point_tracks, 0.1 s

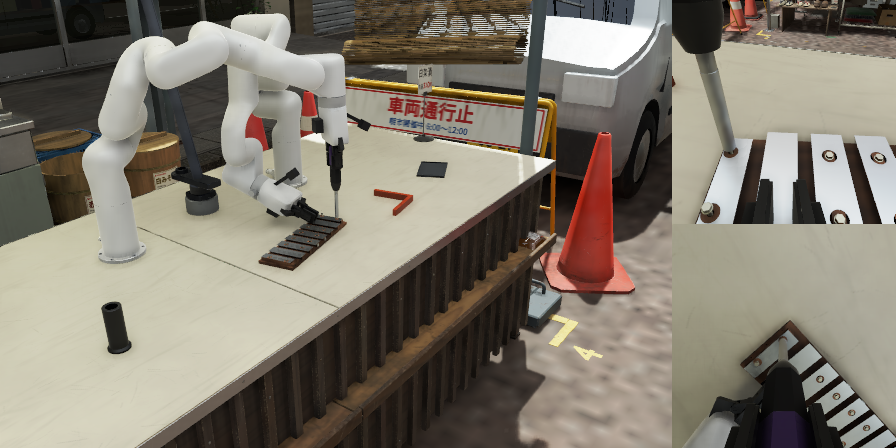R -4 -182 1764, 4 91 40, 36 36 -86, 28. L -80 -29 1819, 86 47 -20, -40 38 -83, 13. Camera 757, -3 -91 -41
0: (331.6, 114.9, 1.716)
1: (330.4, 155.1, 1.785)
2: (336.7, 159.8, 1.743)
10: (272.0, 193.6, 1.843)
11: (304.6, 215.1, 1.805)
12: (309.7, 210.8, 1.833)

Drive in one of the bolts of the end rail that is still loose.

0: (331.7, 114.5, 1.715)
1: (332.4, 156.1, 1.772)
2: (334.9, 158.0, 1.755)
10: (272.5, 195.2, 1.847)
11: (304.8, 217.4, 1.810)
12: (309.9, 213.1, 1.837)
